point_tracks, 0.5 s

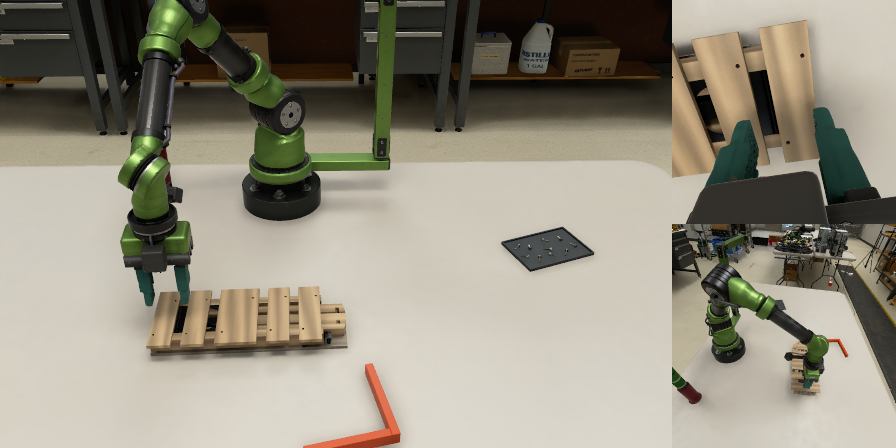R -266 110 986, -1 83 55, -100 5 -8, 44. Camera 723, 0 -83 -56
0: (154.5, 230.2, 0.919)
1: (186.8, 292.0, 0.988)
2: (145.7, 294.2, 0.983)

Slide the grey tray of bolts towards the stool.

0: (226.5, 199.9, 0.931)
1: (259.0, 258.2, 1.011)
2: (206.9, 269.9, 0.985)
